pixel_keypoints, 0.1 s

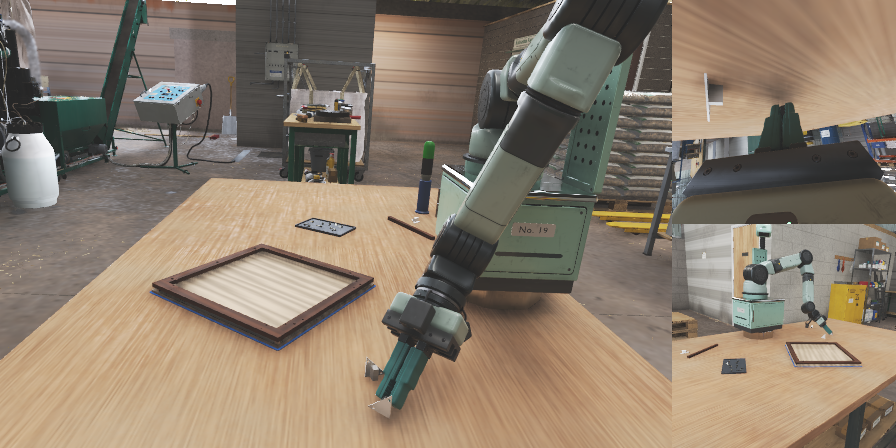R 70 212 575, -49 81 -33, 77 23 -59, 7. Camera 396, 5 -96 -29

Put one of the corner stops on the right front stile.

R596602494549721493563732499
